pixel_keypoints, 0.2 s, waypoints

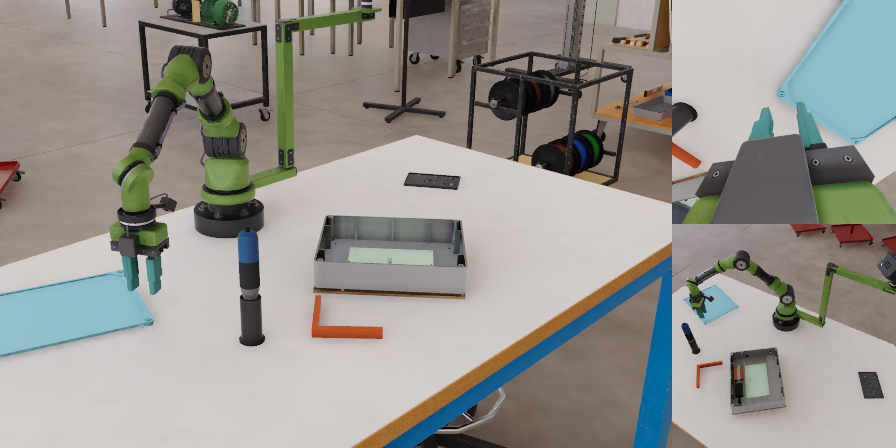R -360 113 1579, 0 92 39, -95 -12 28, 36. Camera 803, 0 -92 -39

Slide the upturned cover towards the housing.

R305527509323616509298609509
